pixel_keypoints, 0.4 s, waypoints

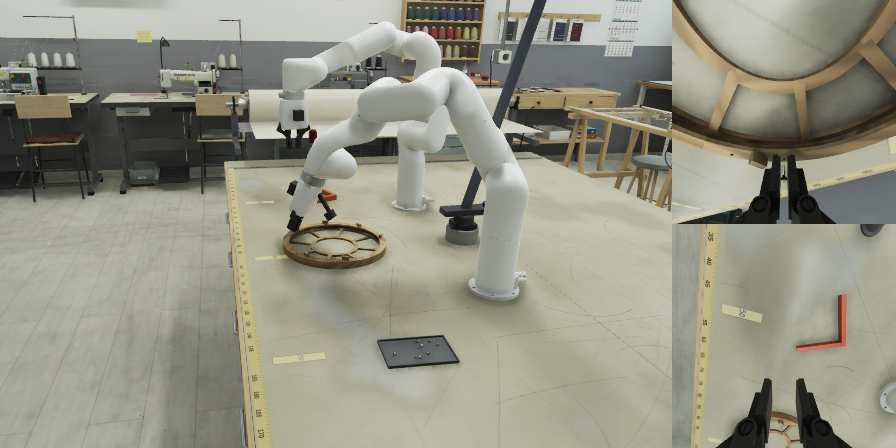R -150 -292 1928, -2 94 35, 89 -14 43, 24. L -125 -4 1660, -37 82 44, -37 30 -88, 7. Camera 645, 2 -93 -35

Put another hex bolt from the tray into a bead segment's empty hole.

R457325500 L472449501457500503460497499
